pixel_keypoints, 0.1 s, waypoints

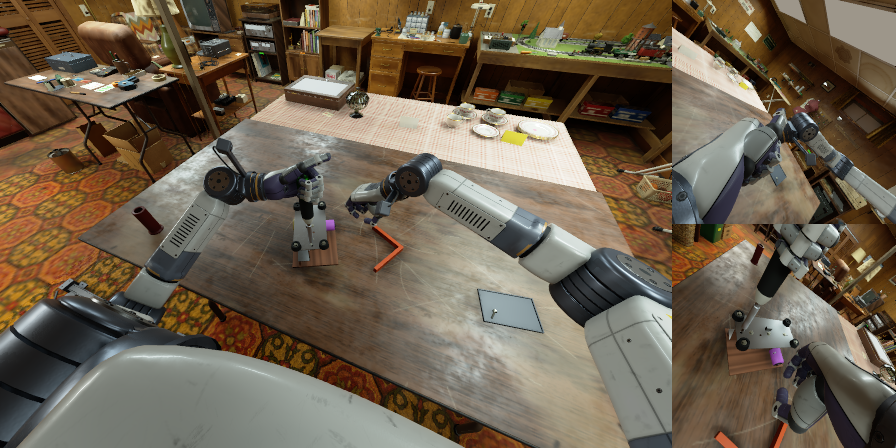R 72 -10 644, 0 65 76, -80 -46 39, 6, tips 17 32 106, 18 63 108, 6 43 74, -10 40 66, -21 39 59. L -17 -61 472, 80 48 -36, -60 63 -48, 0, tips 54 -100 78, 23 -36 61, 5 -31 62, -11 -28 59, -28 -40 72. Base. Head 22 49. Camera 654, 0 -65 -76

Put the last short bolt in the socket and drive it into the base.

R529443500530498497520489502t500499500i500500500m500500500r500499500l500500500 L449419497488459500495450501t500500500i499498498m500495494r500495496l500500498 B500500500 E499500
